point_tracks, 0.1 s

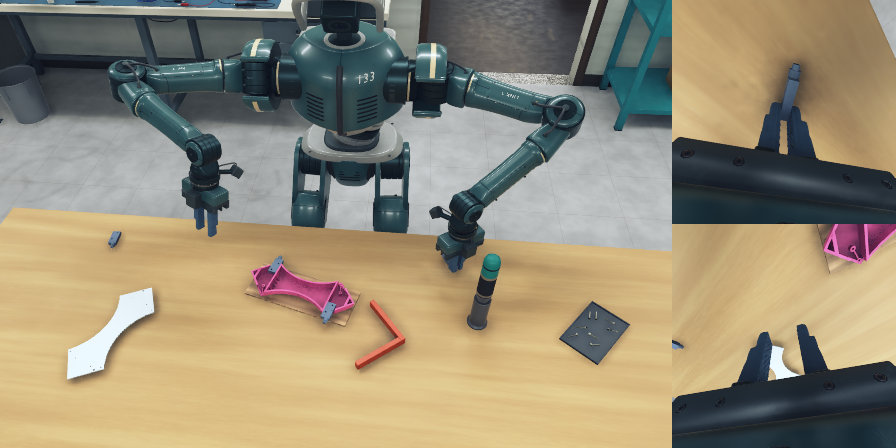R -313 8 1333, -11 82 56, 79 41 -45, 31. L 308 107 1418, 4 70 72, 88 -36 30, 10. Base. Camera 1123, -4 -70 -72
0: (203.9, 183.6, 1.266)
1: (197.9, 222.1, 1.345)
2: (212.5, 230.8, 1.322)
10: (460.6, 232.6, 1.332)
11: (459.6, 262.3, 1.422)
12: (450.1, 266.7, 1.414)
base: (0.000, 0.000, 0.000)

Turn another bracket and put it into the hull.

0: (209.4, 182.6, 1.261)
1: (205.8, 222.4, 1.340)
2: (221.9, 230.5, 1.313)
10: (461.2, 229.6, 1.325)
11: (459.6, 260.0, 1.415)
12: (451.0, 263.9, 1.407)
